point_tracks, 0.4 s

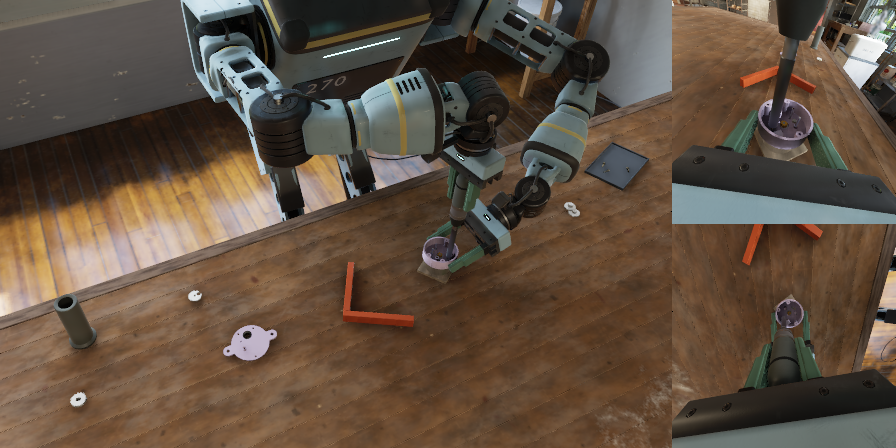R 225 -47 1112, 0 69 73, -59 -59 56, 30. L 215 57 1237, -85 53 -5, -44 -65 62, 68. Base. Camera 1727, 1 -70 -72
0: (471.3, 144.4, 1.025)
1: (470.5, 204.7, 1.098)
2: (450.8, 188.9, 1.126)
10: (493.1, 219.5, 1.243)
11: (431.0, 236.9, 1.264)
12: (455.2, 266.6, 1.210)
base: (0.000, 0.000, 0.000)

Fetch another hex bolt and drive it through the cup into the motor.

0: (469.2, 144.6, 1.024)
1: (463.2, 199.8, 1.106)
2: (455.4, 193.5, 1.117)
10: (493.0, 219.5, 1.243)
11: (431.7, 237.9, 1.262)
12: (454.2, 265.6, 1.212)
